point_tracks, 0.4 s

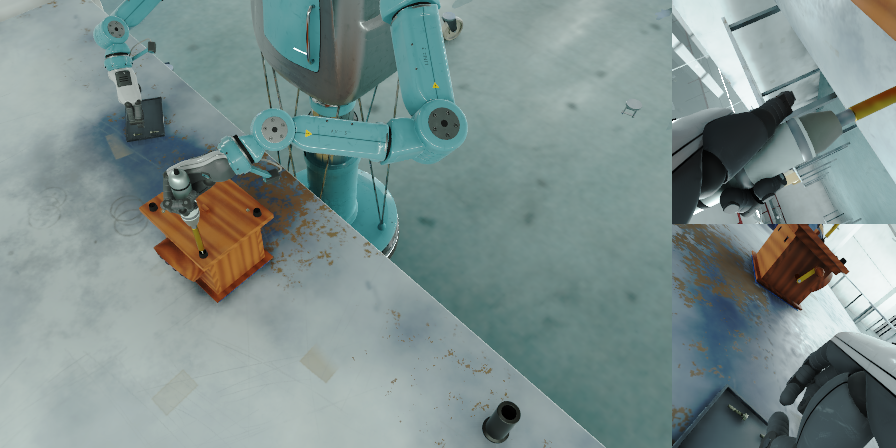R -491 -254 1429, 4 72 69, 27 66 -71, 3, tips 18 34 107, 18 60 108, 7 44 74. L -259 5 893, -30 93 -23, 95 27 -14, 0, tips 66 -95 79, 21 -30 74, 5 -29 61. Base. Camera 1042, 1 -59 -80
0: (126.4, 79.8, 1.347)
1: (140.3, 120.1, 1.437)
2: (140.6, 124.9, 1.421)
3: (0.018, 0.034, 0.107)
4: (0.018, 0.060, 0.108)
5: (0.007, 0.044, 0.074)
10: (197.8, 157.7, 0.920)
11: (176.7, 228.0, 0.892)
12: (165.1, 224.6, 0.895)
13: (0.066, -0.095, 0.079)
14: (0.021, -0.030, 0.074)
15: (0.005, -0.029, 0.061)
base: (0.000, 0.000, 0.000)

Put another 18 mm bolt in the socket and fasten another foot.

0: (126.5, 79.6, 1.347)
1: (140.4, 120.0, 1.437)
2: (140.7, 124.7, 1.421)
5: (0.006, 0.044, 0.074)
10: (198.4, 159.5, 0.924)
11: (177.5, 229.6, 0.896)
12: (166.0, 226.1, 0.899)
13: (0.065, -0.096, 0.079)
14: (0.021, -0.030, 0.066)
15: (0.005, -0.035, 0.057)
